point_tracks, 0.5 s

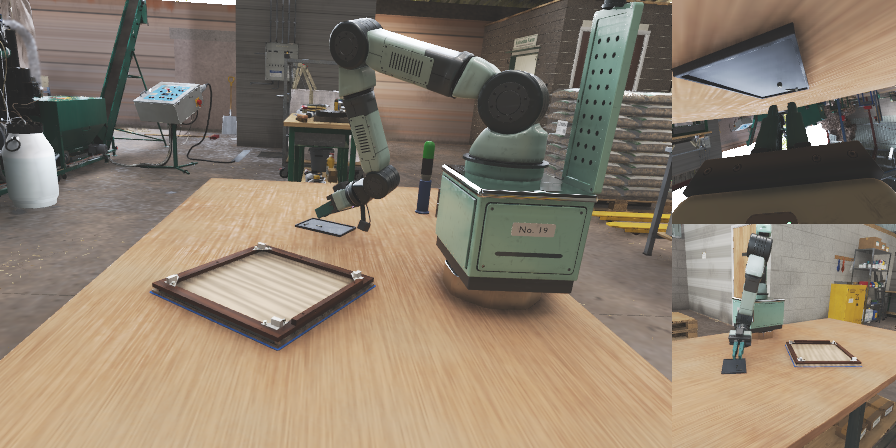R -37 -35 1296, -68 32 66, -64 19 -74, 13. Camera 396, 5 -96 -29
0: (351.6, 195.3, 1.216)
1: (325.6, 209.7, 1.308)
2: (317.9, 211.8, 1.284)

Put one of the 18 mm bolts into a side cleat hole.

0: (350.2, 205.5, 1.226)
1: (324.5, 219.1, 1.318)
2: (316.8, 221.3, 1.293)
